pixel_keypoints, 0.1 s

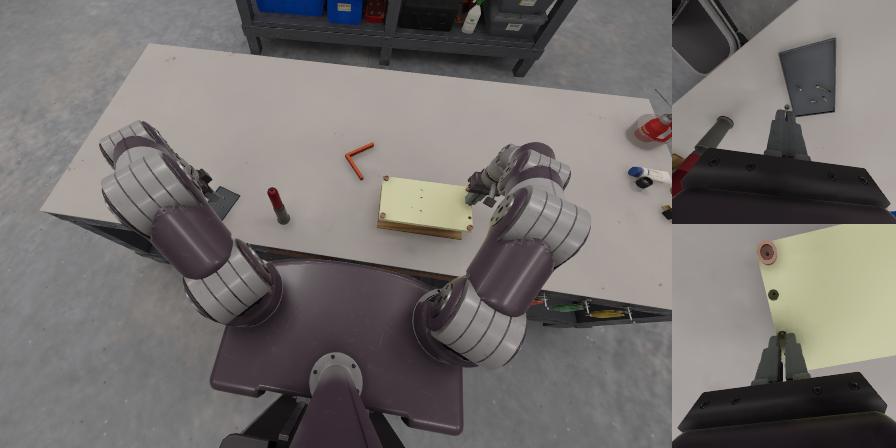R 461 -84 937, -4 40 92, -99 -16 3, 11. L -412 -92 930, 19 33 92, -63 -68 37, 2. Base. Camera 937, 0 -40 -92

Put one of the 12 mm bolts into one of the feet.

R653433500638463500629461500 L355415430382443434384446438 B500500500
